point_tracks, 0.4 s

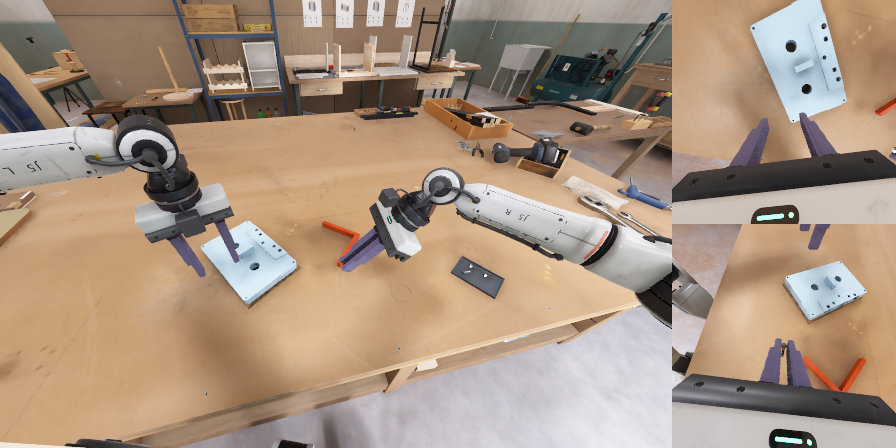R 27 91 520, -62 60 50, -18 -73 66, 11. L -252 81 477, 0 73 69, 85 -36 39, 58. Base. Camera 524, 0 -73 -68
0: (384.6, 232.1, 0.460)
1: (348.2, 267.9, 0.510)
2: (345.4, 256.7, 0.530)
10: (192.4, 219.6, 0.394)
11: (235.4, 253.7, 0.492)
12: (197.0, 269.3, 0.462)
base: (0.000, 0.000, 0.000)

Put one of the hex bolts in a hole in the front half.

0: (345.3, 241.9, 0.480)
1: (306.1, 270.6, 0.521)
2: (306.3, 261.1, 0.540)
10: (192.6, 219.5, 0.395)
11: (235.5, 253.8, 0.492)
12: (197.1, 269.3, 0.462)
